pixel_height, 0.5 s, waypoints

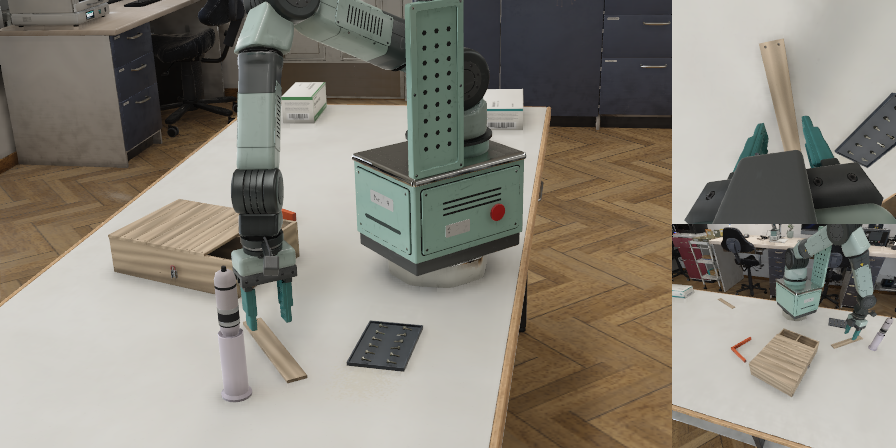R -149 710 1385, 0 100 0, 92 0 40, 50. Camera 772, -2 37 93, 100 5 0

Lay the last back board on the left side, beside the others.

R272340017500501500494
